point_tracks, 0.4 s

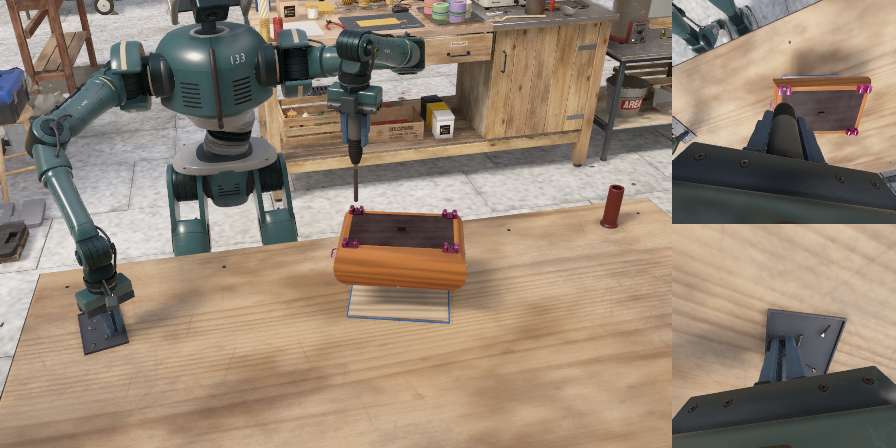R -500 236 1502, 2 85 53, -72 38 -58, 7. L 43 -188 1475, 2 85 52, 93 17 -33, 32. Base. Camera 994, -3 -85 -53
0: (101.9, 285.5, 1.438)
1: (118.3, 325.2, 1.510)
2: (107.4, 330.9, 1.494)
10: (353.8, 86.1, 1.412)
11: (365.4, 139.7, 1.466)
12: (343.4, 136.6, 1.483)
base: (0.000, 0.000, 0.000)

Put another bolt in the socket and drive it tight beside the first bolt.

0: (102.2, 285.6, 1.440)
1: (117.1, 326.0, 1.509)
2: (109.0, 330.2, 1.498)
10: (353.7, 85.7, 1.411)
11: (358.5, 138.3, 1.471)
12: (350.0, 137.1, 1.478)
